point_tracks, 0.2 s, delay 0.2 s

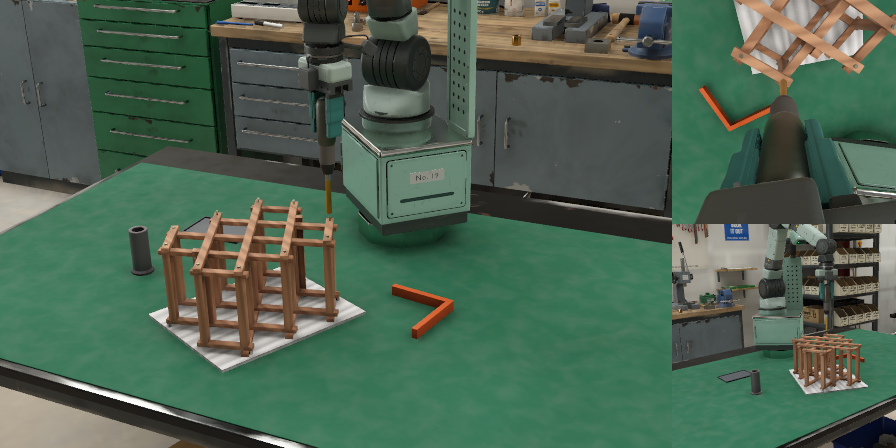R -17 -173 1768, 2 92 40, -61 -30 73, 34. Camera 896, -3 -92 -40
0: (323.6, 60.2, 1.719)
1: (334.8, 129.8, 1.748)
2: (316.4, 122.7, 1.787)

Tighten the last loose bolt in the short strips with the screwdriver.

0: (324.7, 61.1, 1.720)
1: (330.1, 128.4, 1.761)
2: (323.3, 125.8, 1.776)
